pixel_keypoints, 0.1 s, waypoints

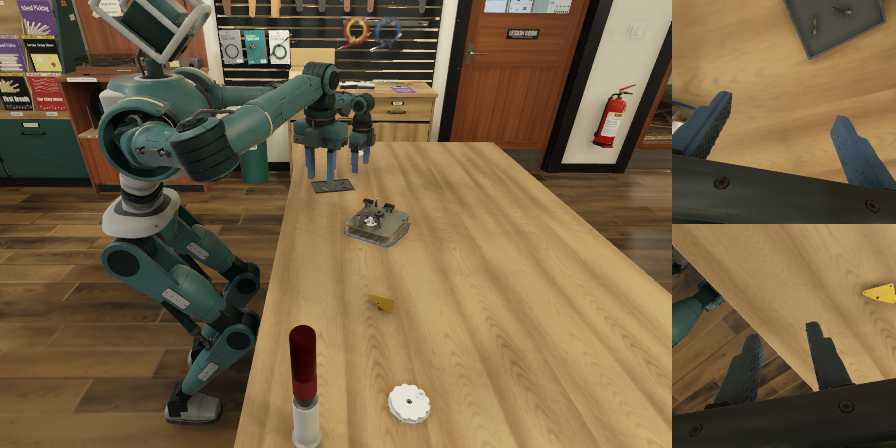R -35 -112 877, -1 87 49, 91 21 -35, 38. L 86 -207 1341, -1 86 50, 45 -45 77, 86. Base. Camera 605, 1 -87 -50

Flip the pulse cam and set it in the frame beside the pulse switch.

R484347500 L525360500529403500517418500 B492446466
